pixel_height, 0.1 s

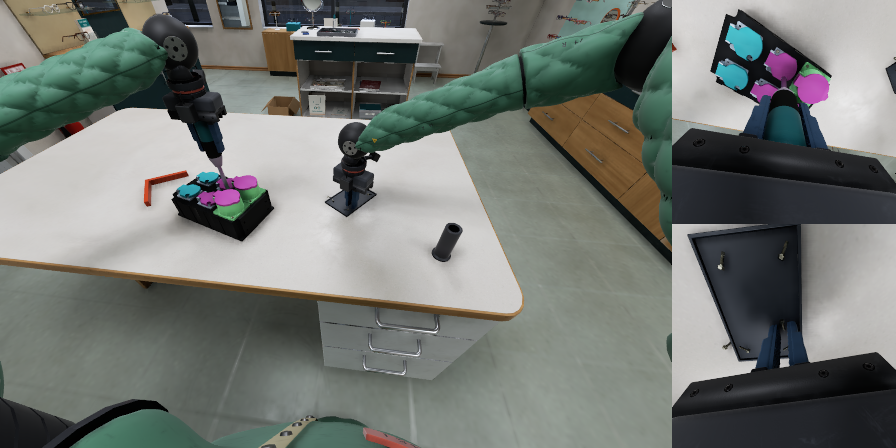R 50 509 586, 0 100 0, 81 0 -59, 11. L -311 307 569, 0 100 1, 99 0 -12, 36. Base. Camera 524, 0 72 70, 100 0 0

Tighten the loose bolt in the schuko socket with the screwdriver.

R351202014500500500501 L210145218500500500494 B500500500
